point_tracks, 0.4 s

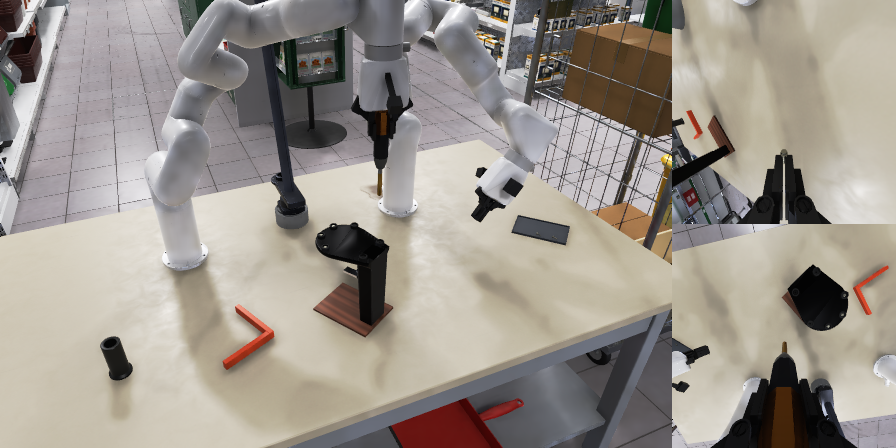R 98 -208 1093, 3 83 55, -98 12 -13, 30. L 388 -33 1368, -52 80 29, 82 37 44, 2. Camera 856, -3 -83 -55
0: (382.0, 70.1, 1.027)
1: (392.0, 125.0, 1.096)
2: (369.2, 127.2, 1.090)
10: (507.6, 173.4, 1.333)
11: (482.8, 212.2, 1.373)
12: (477.2, 209.1, 1.363)

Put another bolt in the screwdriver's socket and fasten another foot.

0: (381.9, 69.6, 1.026)
1: (389.8, 124.7, 1.095)
2: (371.4, 126.5, 1.090)
10: (489.2, 176.9, 1.306)
11: (453.7, 209.0, 1.326)
12: (452.7, 206.8, 1.308)
